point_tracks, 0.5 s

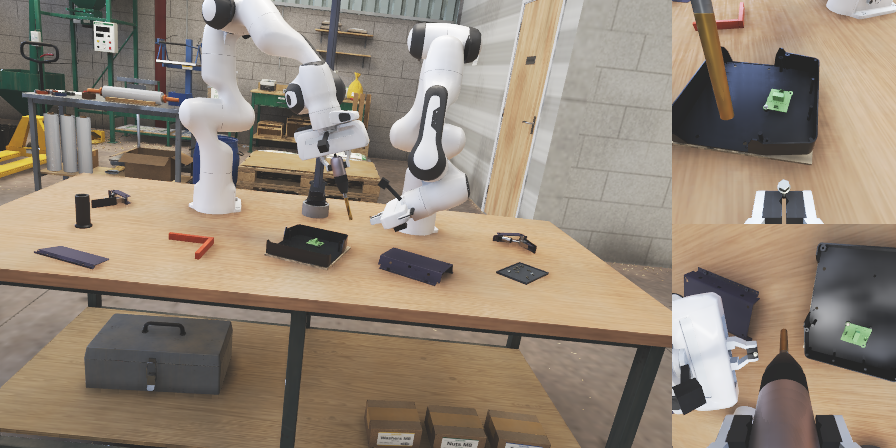R 5 -166 1395, 24 95 21, -94 17 29, 37. L 115 -12 1462, -90 34 28, 20 -27 94, 2. Camera 527, 10 -95 -30
0: (326.5, 121.8, 1.370)
1: (346.3, 162.0, 1.387)
2: (327.2, 166.1, 1.404)
10: (412.2, 204.8, 1.428)
11: (374.3, 218.0, 1.472)
12: (373.4, 220.0, 1.451)

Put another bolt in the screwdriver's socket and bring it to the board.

0: (331.7, 107.1, 1.346)
1: (362.0, 140.5, 1.351)
2: (347.8, 149.5, 1.367)
10: (427.9, 183.2, 1.349)
11: (393.0, 206.9, 1.401)
12: (392.0, 209.0, 1.377)
